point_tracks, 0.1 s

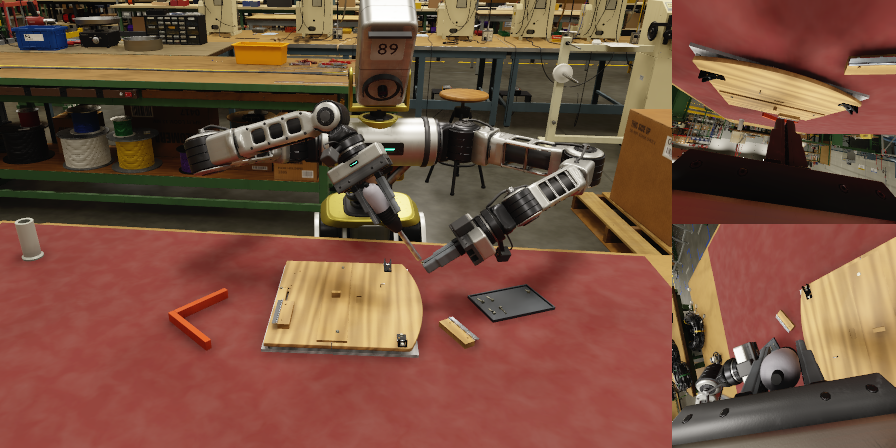R 92 -21 1025, 49 87 -6, -82 48 30, 33. L 187 81 1085, -82 55 17, 7 39 -92, 2. Base. Camera 628, 0 -91 -42
0: (352.7, 156.7, 1.031)
1: (396.1, 204.8, 1.017)
2: (372.3, 218.6, 1.033)
10: (480.9, 231.0, 1.064)
11: (430.0, 266.4, 1.075)
12: (427.5, 261.4, 1.095)
base: (0.000, 0.000, 0.000)

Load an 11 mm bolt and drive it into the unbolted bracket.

0: (352.7, 156.3, 1.031)
1: (394.0, 205.6, 1.018)
2: (374.4, 216.9, 1.031)
10: (479.7, 228.3, 1.061)
11: (428.6, 263.5, 1.073)
12: (426.3, 258.9, 1.092)
